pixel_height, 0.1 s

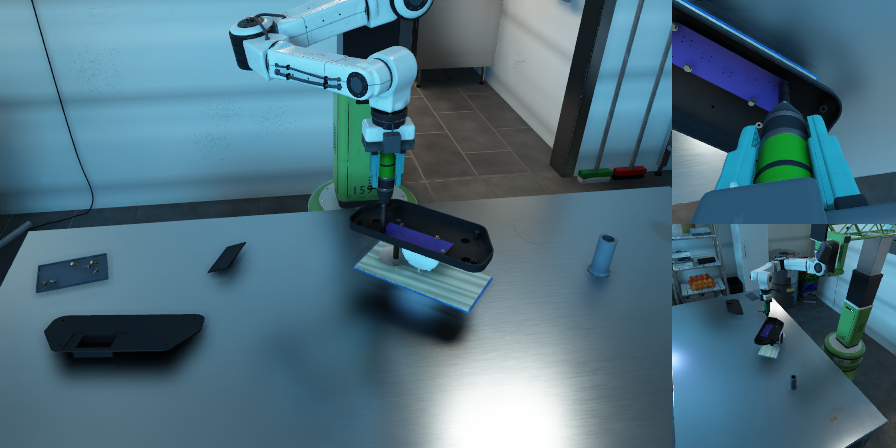R 102 595 1071, 0 100 -1, -99 0 -13, 36. Base. Camera 844, 0 55 84, 100 0 0

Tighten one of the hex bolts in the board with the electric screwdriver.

R385180245500500500465 B500500500
